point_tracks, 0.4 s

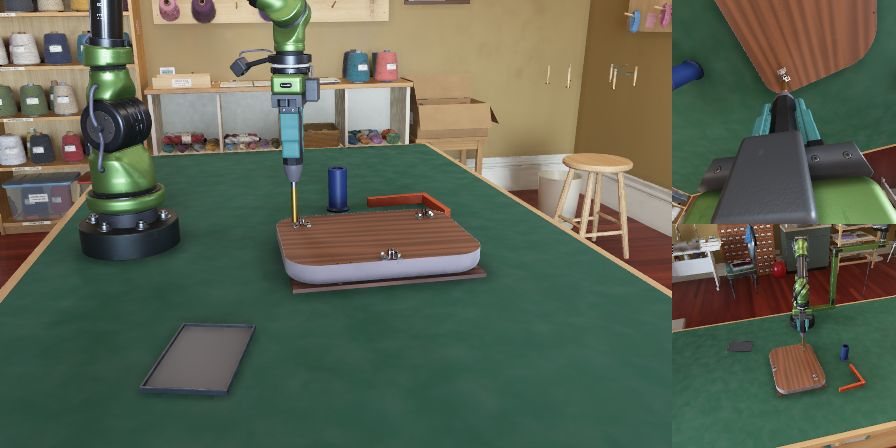R -72 -128 1022, 1 95 31, -9 31 -95, 32. Camera 375, -1 -95 -32
0: (289.5, 73.5, 0.984)
1: (294.3, 143.9, 1.046)
2: (289.5, 150.0, 0.997)

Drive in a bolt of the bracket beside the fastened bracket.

0: (289.6, 75.8, 0.986)
1: (292.9, 147.8, 1.033)
2: (291.0, 150.3, 1.014)
